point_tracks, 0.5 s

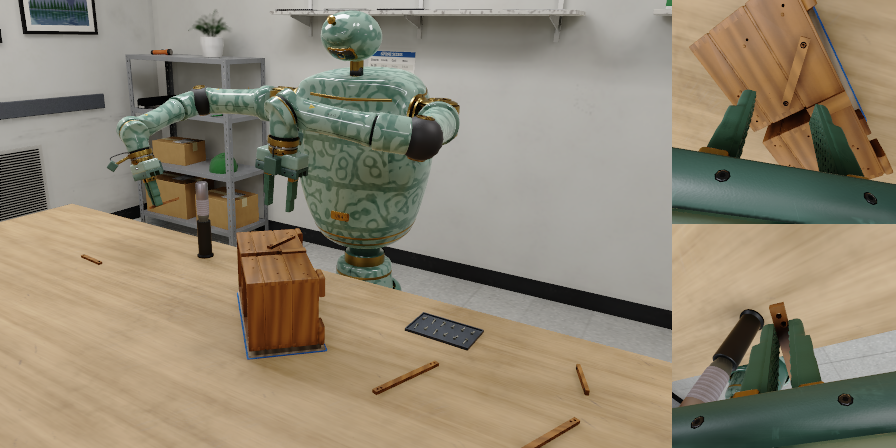R -522 -65 1669, 27 95 18, -62 3 78, 11. L -127 -48 1289, -10 92 38, 85 28 -45, 48. Base. Camera 626, 2 -95 -32
0: (142.2, 161.0, 1.648)
1: (157.9, 200.5, 1.657)
2: (153.9, 201.1, 1.681)
10: (281.8, 150.1, 1.243)
11: (290.6, 205.8, 1.274)
12: (266.3, 197.7, 1.304)
base: (0.000, 0.000, 0.000)

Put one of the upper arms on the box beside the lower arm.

0: (146.0, 138.0, 1.599)
1: (166.6, 175.3, 1.592)
2: (168.1, 176.0, 1.612)
10: (290.0, 142.3, 1.225)
11: (290.5, 197.1, 1.273)
12: (266.1, 184.0, 1.295)
